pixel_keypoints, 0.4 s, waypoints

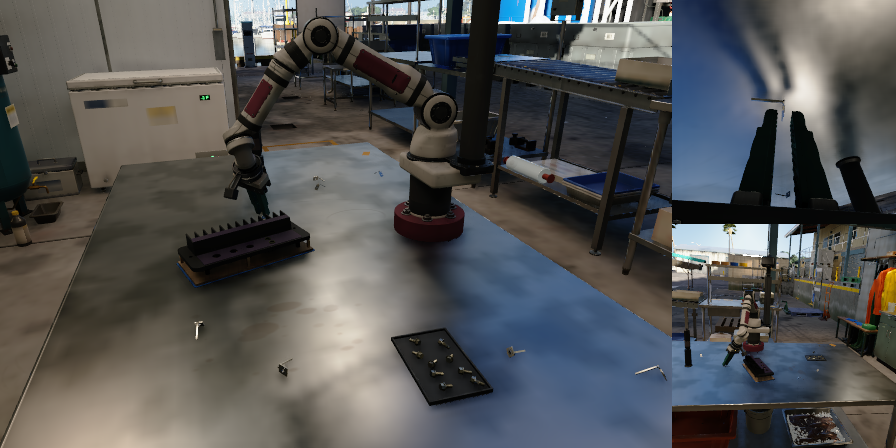R -193 -36 1230, 9 61 79, -87 -33 36, 12. Camera 480, -2 -92 -40

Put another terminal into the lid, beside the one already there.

R415434501
